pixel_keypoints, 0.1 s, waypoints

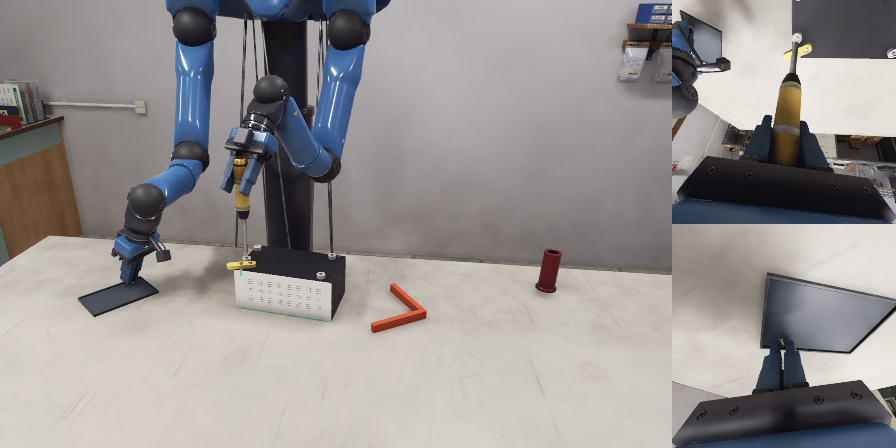R -494 123 1183, -38 78 50, -40 35 -85, 8. L -205 -75 1019, -30 93 -22, 89 19 -41, 34. Base. Camera 609, 1 -92 -39

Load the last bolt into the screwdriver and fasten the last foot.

R303519502299571504289581498 L419367500409446502392441498 B500500500
